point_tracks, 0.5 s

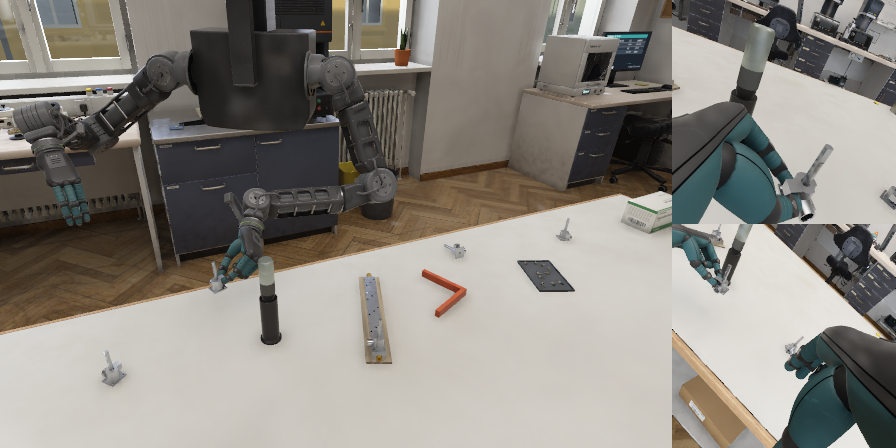R -616 -35 1024, -1 89 46, 64 36 -68, 96, tips 15 -12 123, 21 106 124, 4 106 125, -13 107 122. L -263 128 1013, -59 77 -23, -68 -32 66, 4, tips 15 -31 124, 16 -55 125, 7 -45 63, -10 -43 56. Base. Camera 685, 1 -89 -46
0: (62.4, 160.3, 0.968)
1: (71.2, 200.3, 1.063)
2: (82.3, 217.0, 0.984)
3: (0.015, -0.012, 0.123)
4: (0.021, 0.106, 0.124)
5: (0.004, 0.106, 0.125)
6: (-0.013, 0.107, 0.122)
10: (255.7, 237.4, 1.040)
11: (221.0, 275.1, 1.020)
12: (226.0, 279.2, 1.005)
13: (0.015, -0.031, 0.124)
14: (0.016, -0.055, 0.125)
15: (0.007, -0.045, 0.063)
16: (-0.010, -0.043, 0.056)
base: (0.000, 0.000, 0.000)

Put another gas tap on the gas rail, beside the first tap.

0: (62.4, 160.4, 0.968)
1: (71.1, 200.4, 1.063)
2: (82.2, 217.1, 0.984)
10: (297.5, 234.5, 1.064)
11: (272.1, 276.0, 1.023)
12: (278.8, 278.2, 1.014)
13: (0.017, -0.046, 0.119)
14: (0.019, -0.040, 0.119)
16: (-0.010, -0.042, 0.056)
